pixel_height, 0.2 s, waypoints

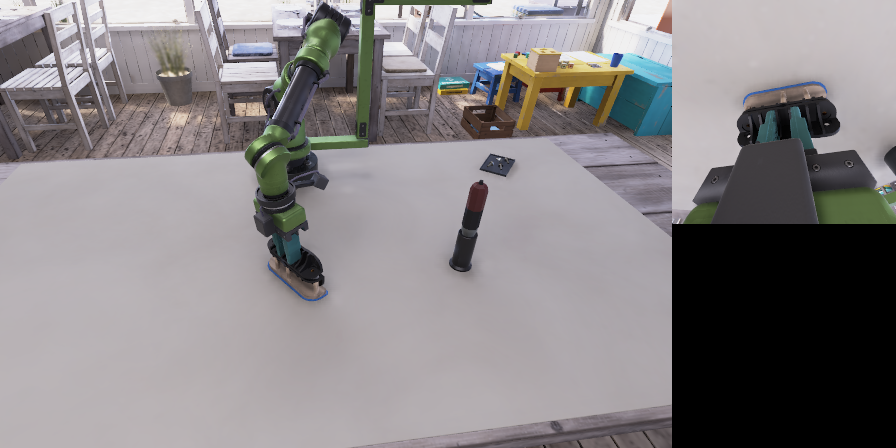R -86 528 619, 9 99 8, -68 0 74, 21. Camera 604, 1 60 80, 100 -1 0

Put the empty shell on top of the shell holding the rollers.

R289252074500500500479
